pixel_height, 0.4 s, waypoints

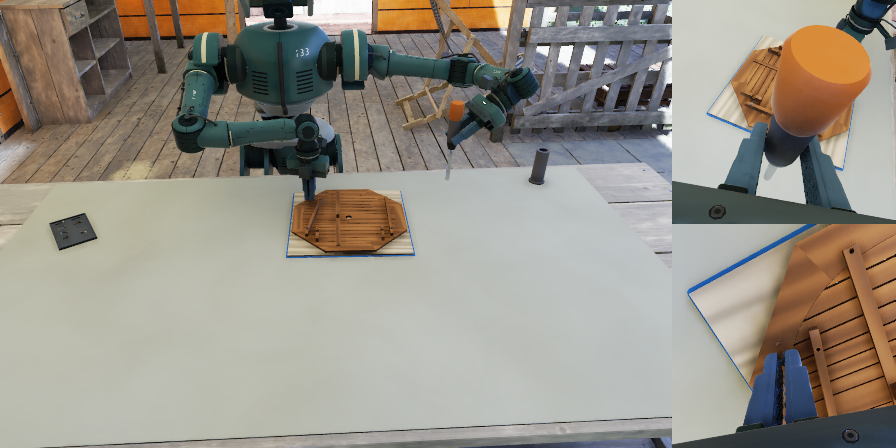R -87 752 1283, 0 100 0, 98 0 -21, 5. L 292 547 1219, -79 60 -16, -21 -1 98, 29. Base. Camera 793, -1 55 83, 100 1 0

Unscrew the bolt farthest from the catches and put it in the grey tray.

R309194041500401500495 L453135247500500500471 B500500500
